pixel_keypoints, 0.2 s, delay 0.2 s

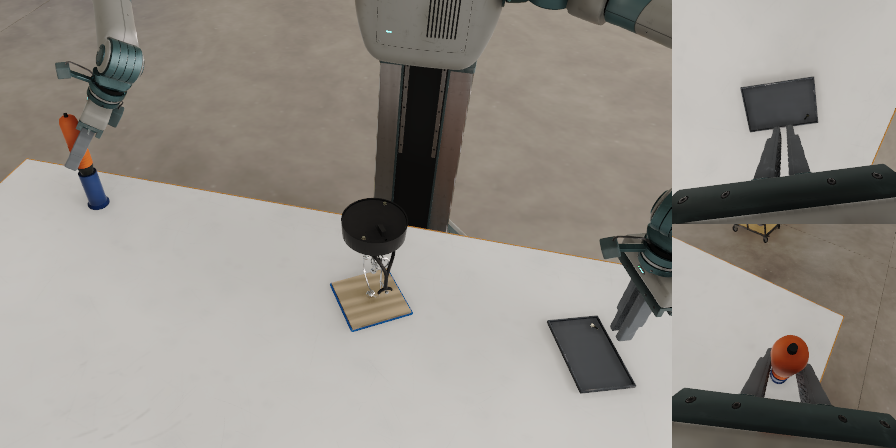R -552 -142 1234, -56 64 52, -10 -68 73, 36. L 483 177 983, 0 73 69, -11 -68 72, 10. Base. Camera 1626, -1 -73 -68

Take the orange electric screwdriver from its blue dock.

R255317482233391486238372481 L803581513775639511782661511
